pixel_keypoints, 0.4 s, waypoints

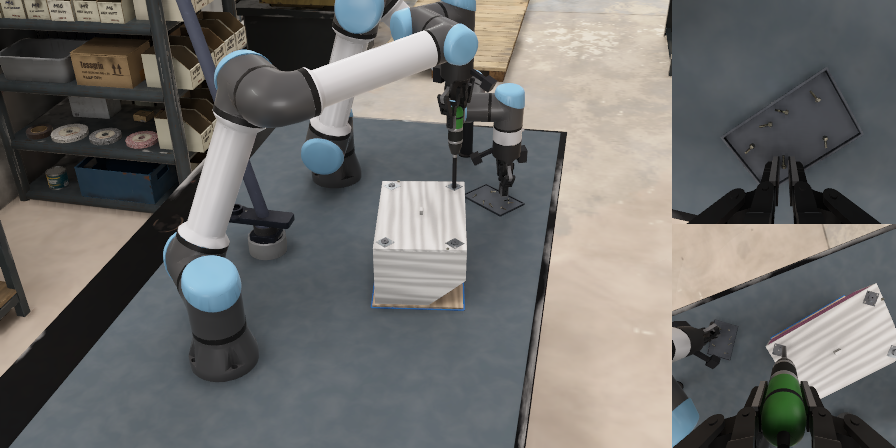R 282 -252 1863, 6 85 53, -60 45 -66, 35. L 463 -102 2185, 6 82 57, -5 -56 82, 10. Camera 1143, -6 -85 -53

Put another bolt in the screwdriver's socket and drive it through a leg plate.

R619270501623337500613346503 L667395504663445506666456503
